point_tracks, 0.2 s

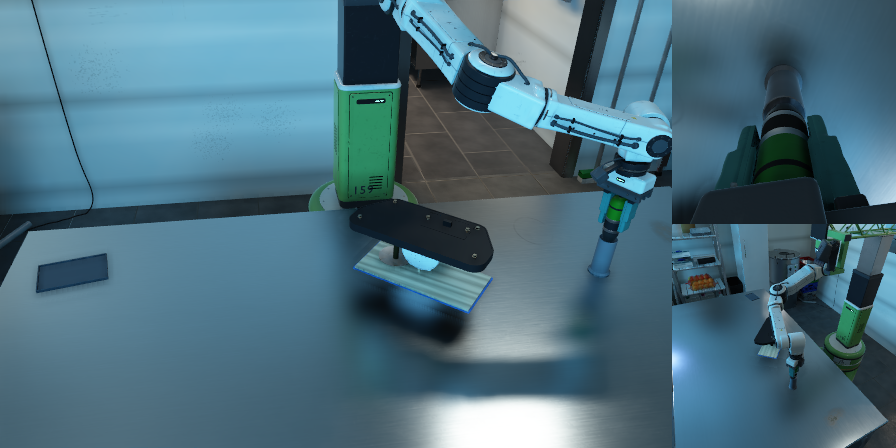R 596 -7 1303, 0 84 55, 60 44 -67, 36. Base. Camera 844, 0 -84 -55
0: (628.2, 170.1, 1.237)
1: (601.5, 214.1, 1.321)
2: (625.2, 225.4, 1.284)
base: (0.000, 0.000, 0.000)

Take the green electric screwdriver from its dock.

0: (628.5, 170.2, 1.237)
1: (609.1, 217.6, 1.309)
2: (617.6, 221.7, 1.296)
